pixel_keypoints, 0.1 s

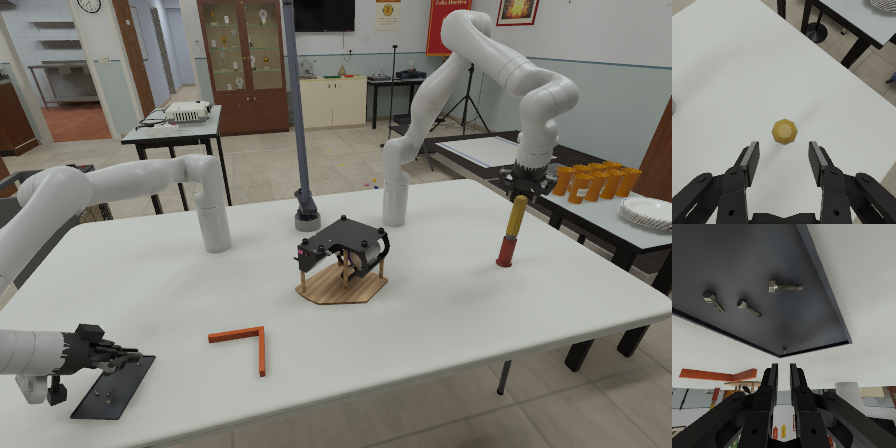R -451 284 740, 44 34 83, -80 -28 54, 13. L 520 -84 952, 26 55 80, 86 24 -45, 55. Camera 1410, -1 -87 -49

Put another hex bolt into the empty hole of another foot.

R233693505297701505290690504 L692410500
